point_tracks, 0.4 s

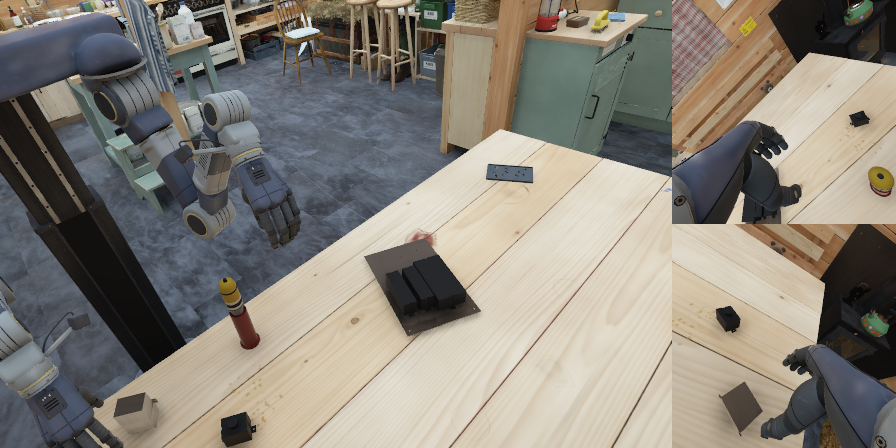R -423 368 738, 16 65 75, 63 51 -58, 87, tips 15 -4 124, 21 98 126, 4 98 126, -13 99 122, -28 99 105. L -128 16 774, 11 77 62, -52 -49 70, 54, tips 15 -12 124, 21 -81 125, 4 -81 126, -13 -82 122, -27 -84 109. Base. Camera 1562, -12 -77 -62
0: (60.2, 402.9, 0.649)
1: (96.0, 400.8, 0.770)
2: (113.3, 447.9, 0.707)
3: (0.015, -0.004, 0.124)
4: (0.021, 0.098, 0.126)
5: (0.004, 0.098, 0.126)
6: (-0.013, 0.099, 0.122)
7: (-0.028, 0.099, 0.105)
10: (253.6, 178.8, 0.699)
11: (261.0, 222.1, 0.800)
12: (276.8, 241.3, 0.748)
13: (0.015, -0.012, 0.124)
14: (0.021, -0.081, 0.125)
15: (0.004, -0.081, 0.126)
16: (-0.013, -0.082, 0.122)
17: (-0.027, -0.084, 0.109)
base: (0.000, 0.000, 0.000)

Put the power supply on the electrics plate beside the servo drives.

0: (71.0, 391.2, 0.664)
1: (93.6, 400.3, 0.776)
2: (126.8, 431.6, 0.727)
3: (0.015, -0.005, 0.125)
4: (0.021, 0.099, 0.126)
5: (0.004, 0.099, 0.126)
10: (253.5, 178.8, 0.699)
11: (260.9, 222.0, 0.800)
12: (276.7, 241.3, 0.748)
14: (0.020, -0.081, 0.125)
